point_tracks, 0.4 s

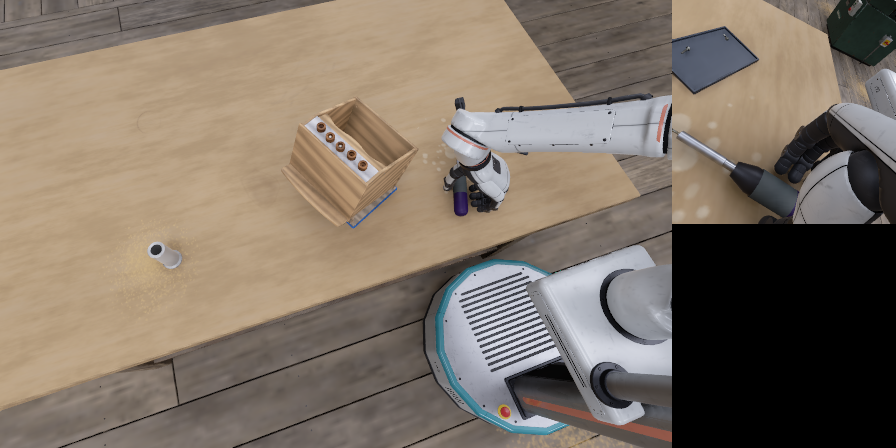R 340 -98 914, -18 30 94, 98 14 15, 53, tips 21 29 177, 29 103 178, 6 104 178, -18 104 173, -39 108 155. Base. Camera 838, 3 -35 -94
0: (488.3, 166.7, 0.801)
1: (448.6, 184.7, 0.908)
2: (473.7, 188.9, 0.919)
3: (0.021, 0.029, 0.177)
4: (0.029, 0.103, 0.178)
5: (0.006, 0.104, 0.178)
6: (-0.018, 0.104, 0.173)
7: (-0.039, 0.108, 0.155)
base: (0.000, 0.000, 0.000)

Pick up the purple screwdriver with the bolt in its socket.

0: (487.7, 167.4, 0.804)
1: (450.5, 185.7, 0.912)
2: (470.5, 189.0, 0.921)
3: (0.021, 0.037, 0.177)
4: (0.029, 0.098, 0.178)
5: (0.006, 0.095, 0.178)
6: (-0.018, 0.094, 0.173)
7: (-0.039, 0.099, 0.155)
